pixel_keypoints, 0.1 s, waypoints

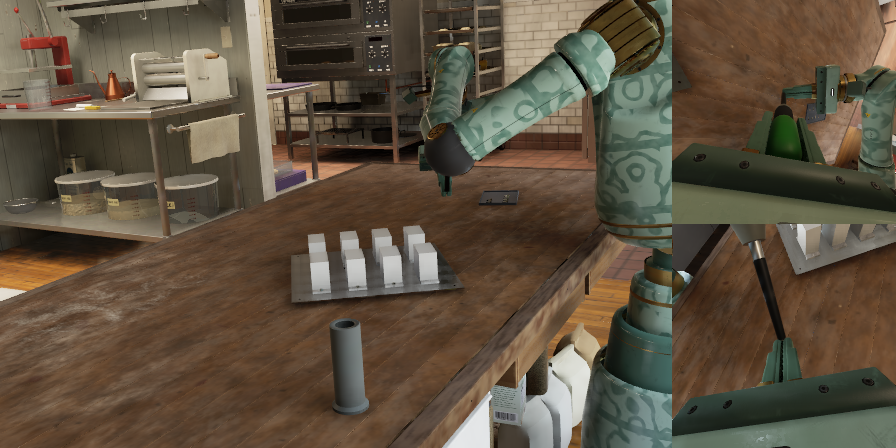R 262 -80 1827, 4 86 -50, -100 7 4, 2. L 245 -181 1691, 8 63 77, 32 -75 59, 33. Base. Camera 476, -7 -97 -25

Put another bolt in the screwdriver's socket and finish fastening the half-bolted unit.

R603386499611447498605448498 L613316501610373495609382506 B499500500
